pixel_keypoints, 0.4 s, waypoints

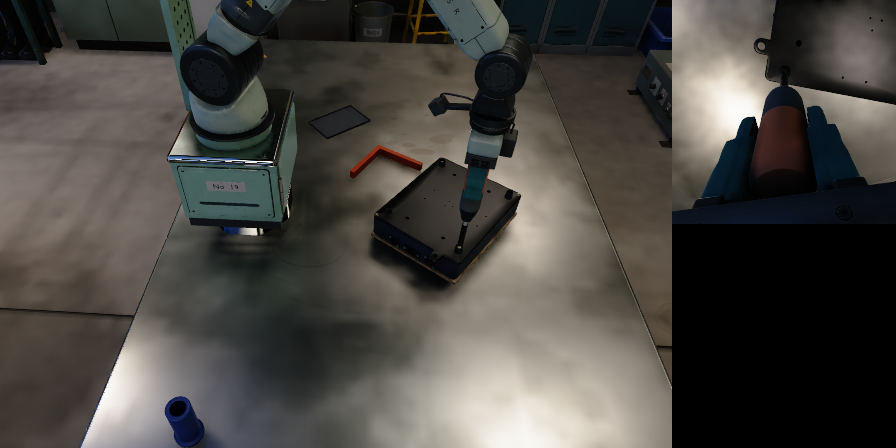R 243 -69 906, 0 72 70, 33 -66 68, 37. Camera 831, -1 -71 -71

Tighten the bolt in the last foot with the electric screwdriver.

R650356503635447517637437489
